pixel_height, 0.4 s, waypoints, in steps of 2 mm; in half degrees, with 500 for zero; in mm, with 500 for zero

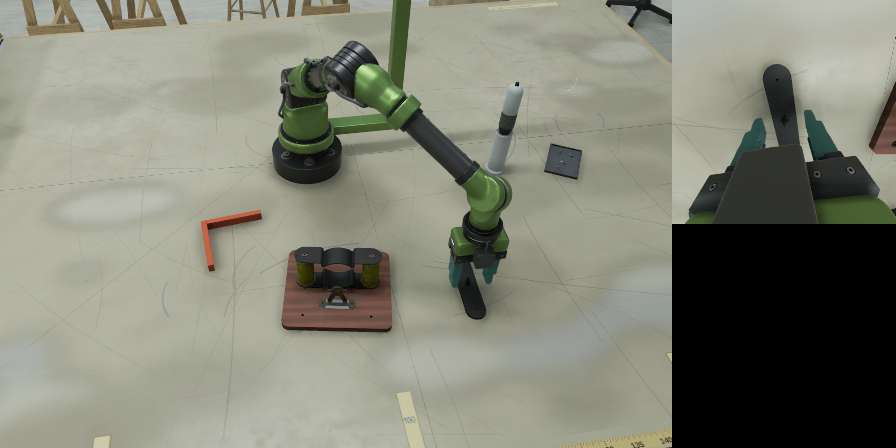R 261 853 684, 3 100 0, -99 3 -12, 57. Camera 1652, 0 72 70, 100 0 0

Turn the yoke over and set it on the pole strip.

R468283386500503503501
